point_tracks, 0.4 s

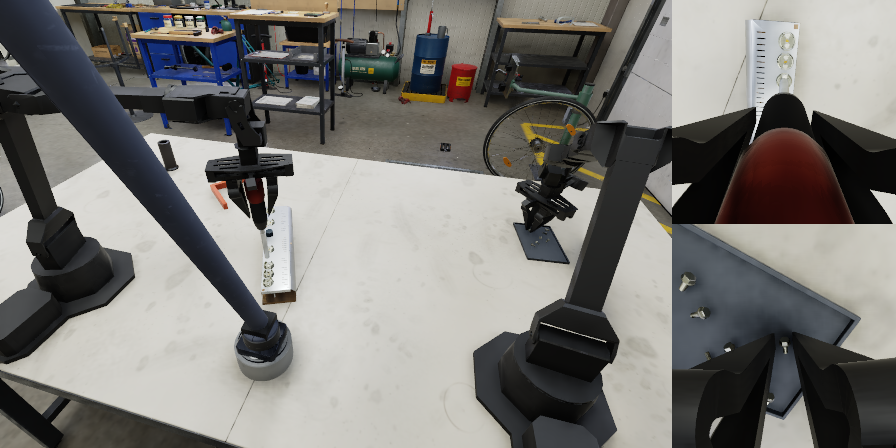R 524 9 912, 2 79 61, -36 -56 74, 11. L -150 -26 659, 2 80 60, -99 10 -11, 34. Camera 571, 1 -80 -60
0: (546.7, 188.0, 0.838)
1: (535.4, 229.6, 0.900)
2: (526.2, 223.0, 0.923)
10: (246.9, 151.9, 0.587)
11: (243.2, 210.8, 0.656)
12: (271.8, 208.1, 0.662)

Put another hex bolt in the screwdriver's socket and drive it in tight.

0: (549.2, 186.9, 0.841)
1: (537.7, 228.4, 0.903)
2: (528.5, 221.9, 0.926)
10: (246.9, 151.9, 0.587)
11: (246.1, 210.5, 0.657)
12: (268.9, 208.3, 0.661)
